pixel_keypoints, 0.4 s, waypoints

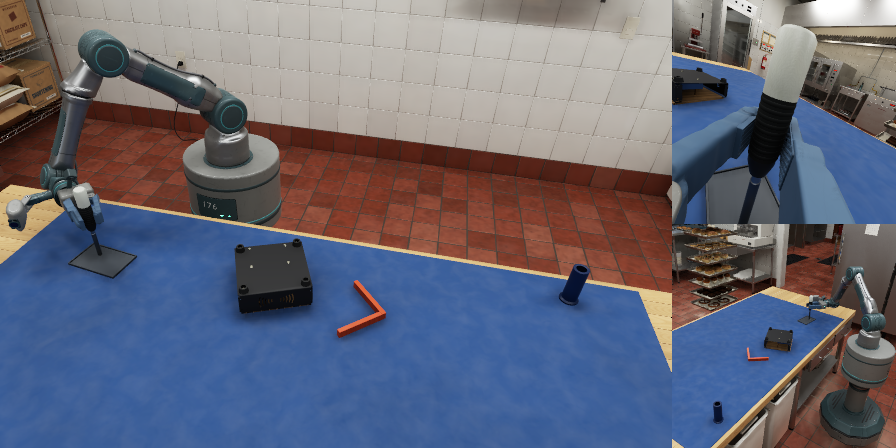R -643 -4 1232, 61 52 -60, -79 34 -51, 26. Base. Camera 884, 3 -81 -59

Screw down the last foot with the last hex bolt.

R216468485245493497237498505 B500499500
